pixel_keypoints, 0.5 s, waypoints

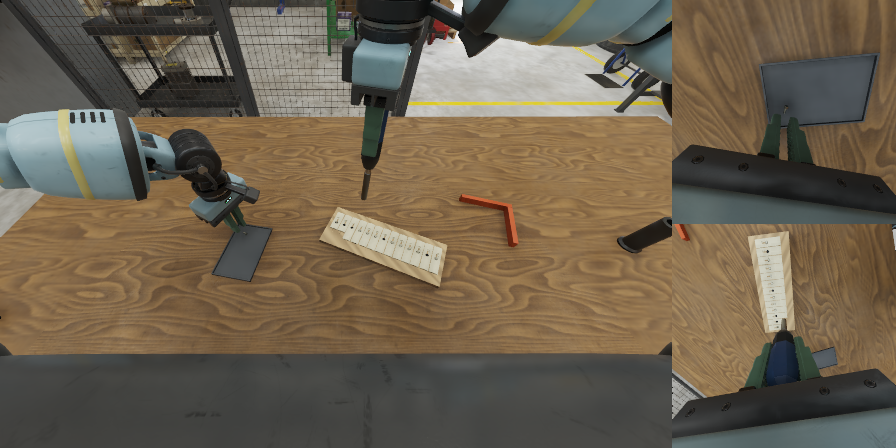R 53 -123 325, 0 57 82, -29 78 -55, 28. L -245 2 560, 0 58 82, -48 72 -51, 11. Base. Head 0 55. Camera 1258, 0 -57 -82

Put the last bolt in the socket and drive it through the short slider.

R551217502536367478534378526 L385462542399515532410500537 B500500500
